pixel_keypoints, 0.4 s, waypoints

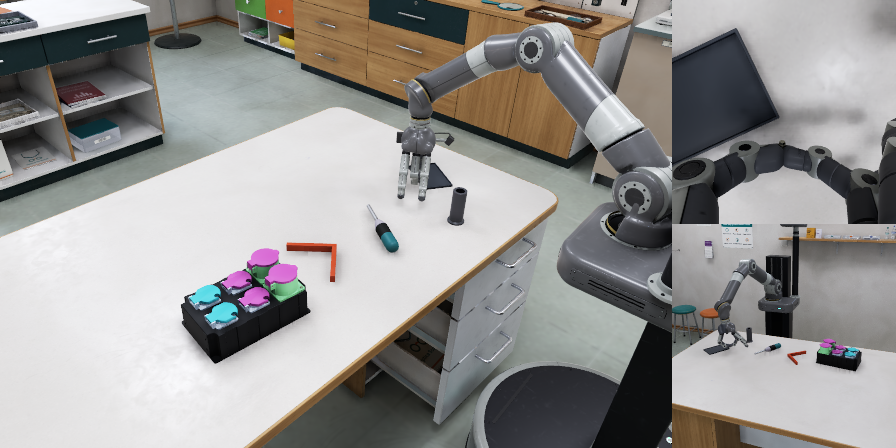R 243 -132 1741, 0 88 48, -23 47 -85, 0, tips 0 -11 157, 30 110 169, 0 6 160, -30 109 169. Base. Camera 915, 1 -82 -57

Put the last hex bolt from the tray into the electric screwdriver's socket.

R565385477561440477557443478t500501499i500504497m500499500r500499501
